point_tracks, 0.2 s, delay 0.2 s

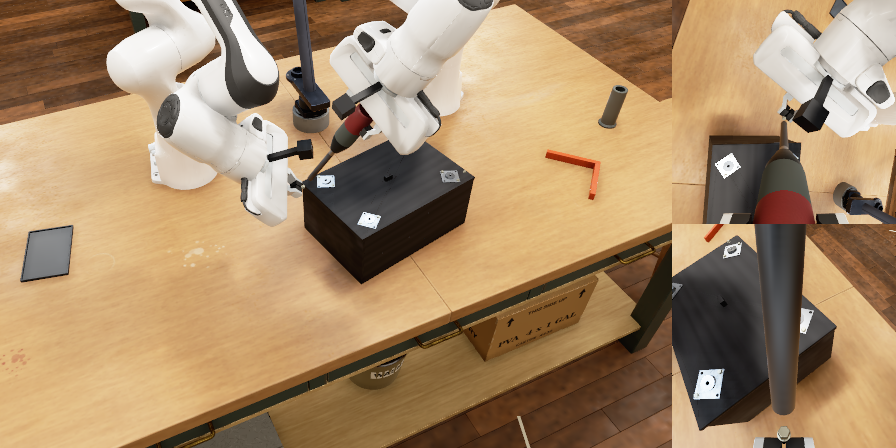R -76 -68 1144, 67 37 64, 3 85 -53, 2. L 37 -169 990, -50 49 71, -59 -80 14, 36. Camera 998, 0 -70 -71
0: (245.0, 158.4, 1.067)
1: (294.2, 181.8, 1.150)
2: (294.2, 191.4, 1.138)
10: (400.3, 69.3, 0.905)
11: (347.6, 105.8, 0.994)
12: (367.9, 132.2, 0.987)

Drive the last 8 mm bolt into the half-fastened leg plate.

0: (245.1, 158.3, 1.067)
1: (294.3, 181.6, 1.150)
2: (294.3, 191.6, 1.138)
10: (392.5, 78.6, 0.920)
11: (347.5, 121.9, 1.007)
12: (354.8, 131.4, 1.004)
